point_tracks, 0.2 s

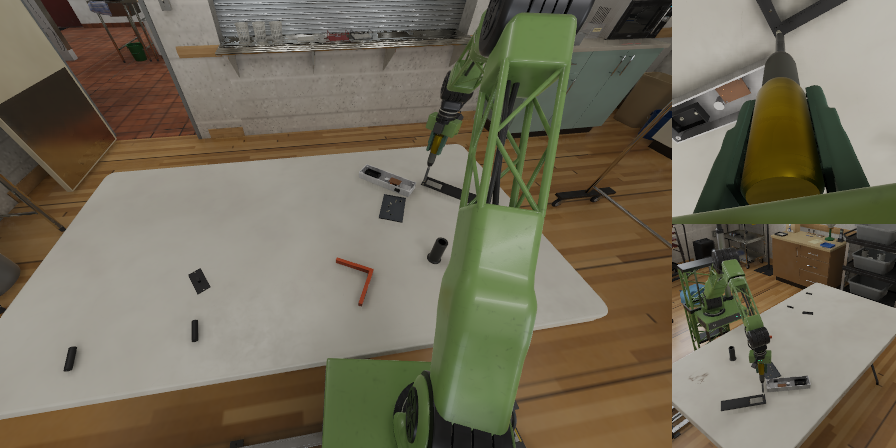R 391 -289 1019, -6 71 70, 72 52 -46, 34. Base. Head 2 48. Camera 747, 0 -67 -74
0: (443.1, 121.8, 0.935)
1: (426.3, 148.7, 1.032)
2: (438.3, 153.9, 1.007)
base: (0.000, 0.000, 0.000)
head: (0.034, 0.836)

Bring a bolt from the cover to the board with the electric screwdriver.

0: (444.3, 120.9, 0.934)
1: (428.1, 148.4, 1.028)
2: (438.1, 152.7, 1.008)
